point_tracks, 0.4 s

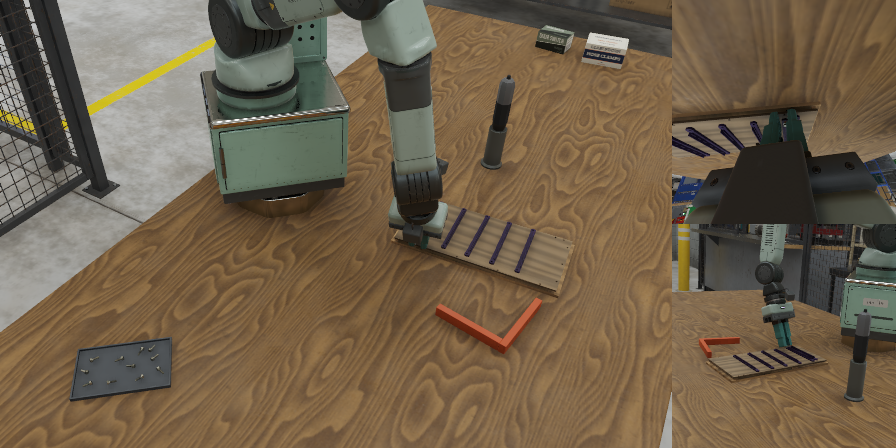R 157 28 1175, 14 44 89, -94 -22 25, 12. Camera 809, 1 -76 -65
0: (416.8, 208.8, 1.068)
1: (426.3, 239.6, 1.171)
2: (409.7, 235.8, 1.179)

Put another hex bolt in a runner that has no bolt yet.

0: (416.9, 207.9, 1.067)
1: (426.4, 238.9, 1.170)
2: (409.8, 235.0, 1.178)
